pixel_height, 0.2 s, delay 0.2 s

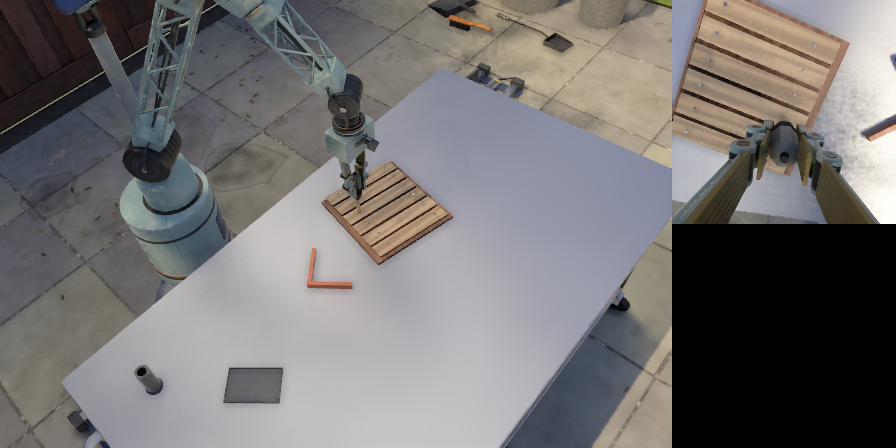R -71 1257 1145, 0 100 0, -66 0 -75, 31. Base. Camera 1404, -8 78 62, 99 10 0

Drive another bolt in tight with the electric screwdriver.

R355186143500500500484
